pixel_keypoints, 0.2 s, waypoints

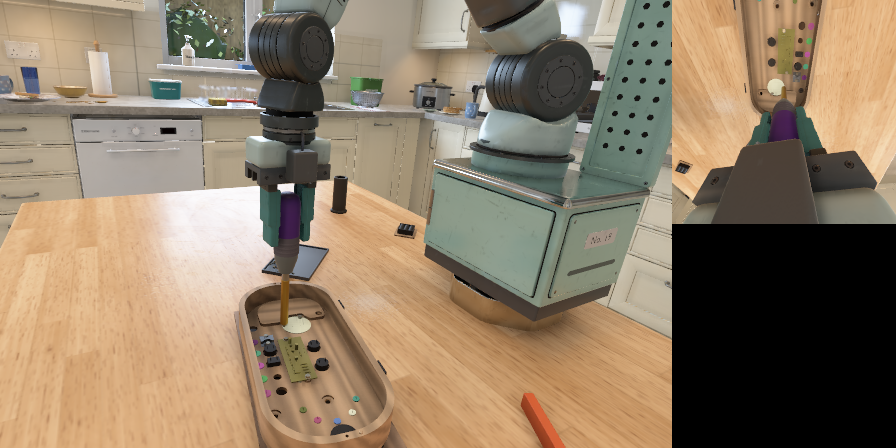R -65 11 538, -7 94 35, -84 13 -52, 34. Camera 370, 7 -94 -35

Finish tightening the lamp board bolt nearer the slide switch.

R452378502457512486443515519
